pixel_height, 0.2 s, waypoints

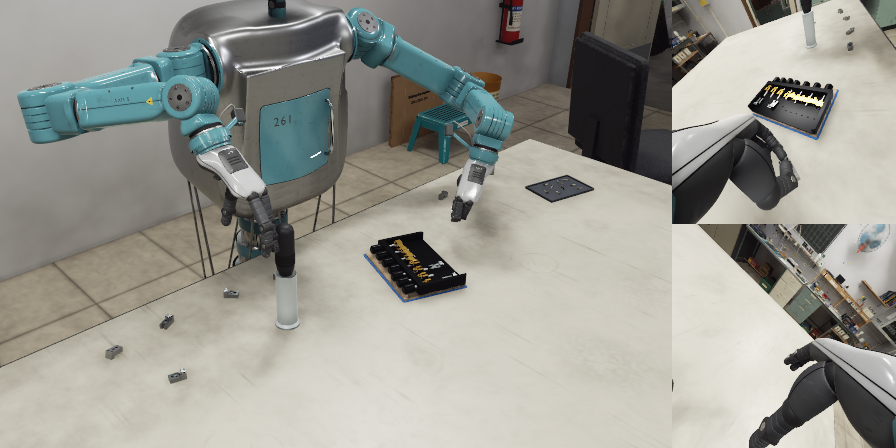R -137 555 987, 0 100 0, 67 0 -74, 96, tips 15 -12 123, 21 106 124, 4 106 125. L 265 765 1436, -22 93 28, 18 -25 95, 0, tips 18 -38 105, 19 -56 107, 7 -45 63. Base. Camera 823, 0 48 88, 100 0 0

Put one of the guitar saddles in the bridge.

R247231268500500500500t500500500 L450218060500467500500t500497498i501504498m500501501 B500500500
